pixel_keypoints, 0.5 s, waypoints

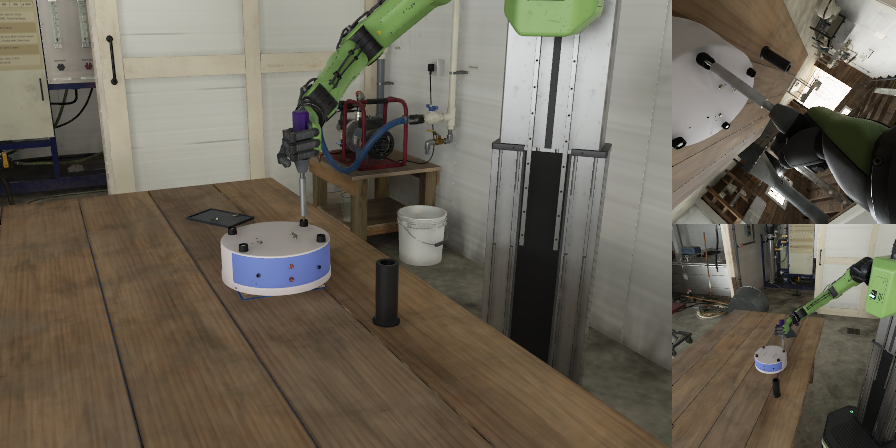R -118 -134 1248, -76 35 -55, 65 42 -63, 0, tips 35 65 102, 20 38 68, 5 37 68, -9 33 64. Base. Camera 508, -1 -95 -31

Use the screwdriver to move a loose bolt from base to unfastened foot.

R485369510436391503443395504t498502499i501506488m500508489r499510485 B500500500
